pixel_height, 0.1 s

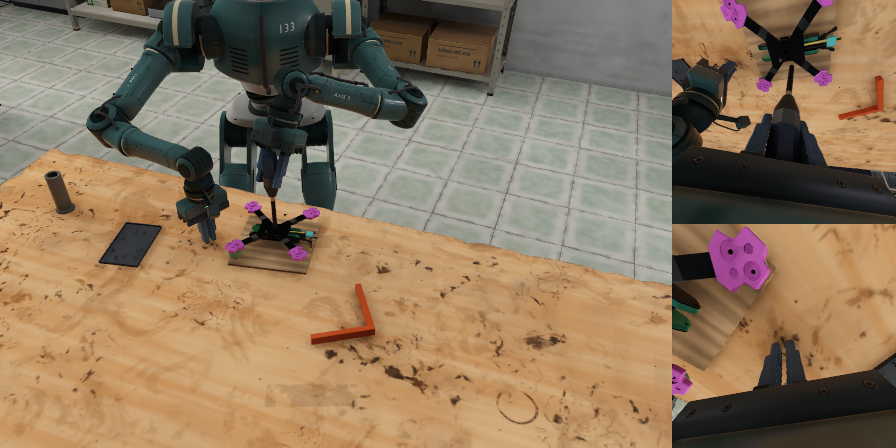R -306 881 1026, 0 100 0, -73 0 -69, 7. L -144 693 995, -25 89 -38, 84 0 -55, 34. Base. Camera 905, 0 63 77, 100 0 0

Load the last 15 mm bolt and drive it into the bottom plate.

R208236021501498500501 L268178213500500500466 B500500500
